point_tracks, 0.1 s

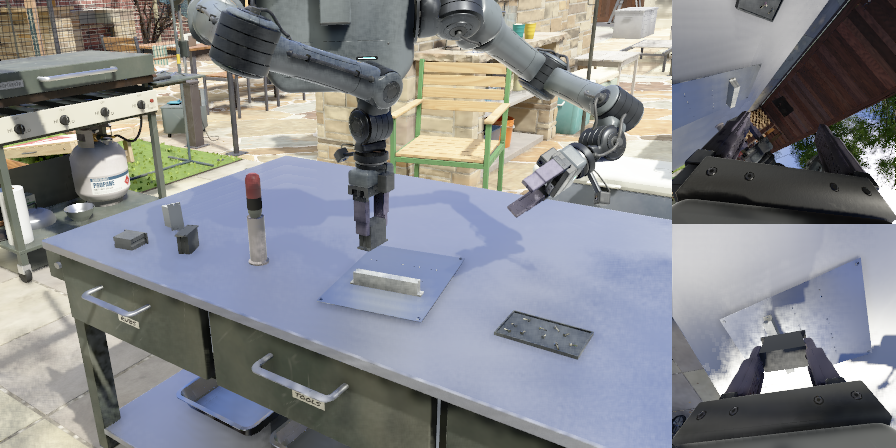R 74 1 1297, 3 94 35, 61 -30 74, 55. L 354 -52 1191, -82 51 -26, 2 -44 -90, 91. Base. Camera 601, -3 -93 -36
0: (370.3, 166.8, 1.255)
1: (360.3, 228.8, 1.270)
2: (380.9, 217.9, 1.325)
10: (568.7, 164.7, 1.223)
11: (531.6, 181.1, 1.141)
12: (514.8, 209.0, 1.241)
base: (0.000, 0.000, 0.000)

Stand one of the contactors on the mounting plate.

0: (369.7, 166.6, 1.254)
1: (361.8, 227.6, 1.274)
2: (378.4, 218.9, 1.319)
10: (568.4, 164.8, 1.222)
11: (531.2, 181.2, 1.141)
12: (514.4, 209.1, 1.241)
base: (-0.017, 0.009, 0.097)
